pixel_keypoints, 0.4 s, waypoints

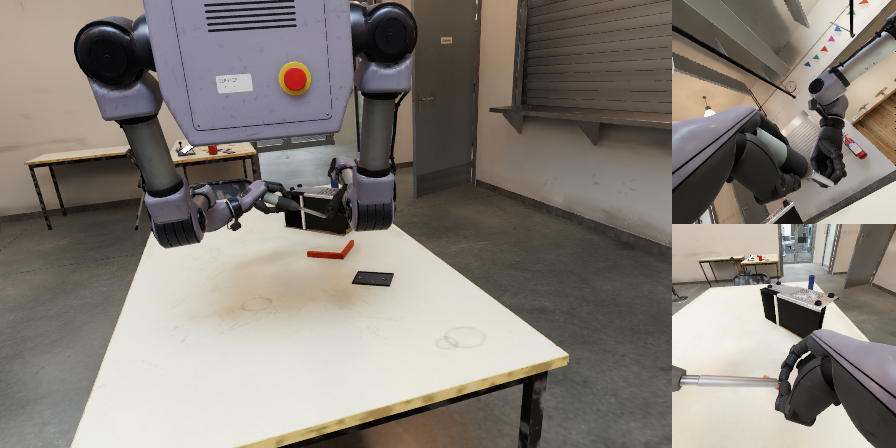R -28 -17 1370, -52 82 24, 7 -24 97, 0, tips 16 40 108, 21 52 109, 5 44 65, -12 42 58, -28 39 53. L -155 -71 1298, 81 20 55, -34 93 16, 23, tips 15 -20 124, 22 -61 125, 5 -55 124, -12 -43 55, -28 -40 50. Base. Camera 591, -7 -94 -33

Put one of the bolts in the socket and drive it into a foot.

R507440515491491499491490499t501501499i500497498m500500500r500500500l500500501 L412449500447469499449457501t506461485i498528485m500506497r500500500l500501501 B500500500
